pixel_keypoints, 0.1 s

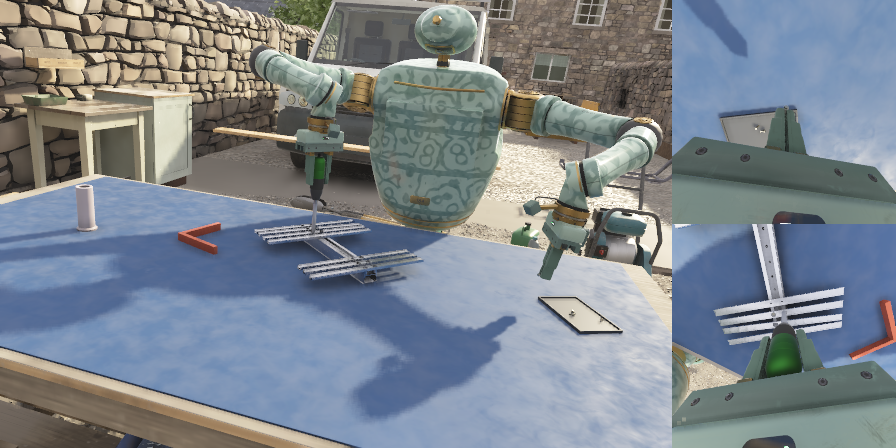R -47 -112 1234, -9 95 31, -82 11 -57, 34. L 444 103 1045, -22 92 34, 15 -31 94, 2. Base. Camera 457, 9 -95 -31

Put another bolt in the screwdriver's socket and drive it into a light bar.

R484362501487433498473435503 L704489514679561513680565519 B500500500
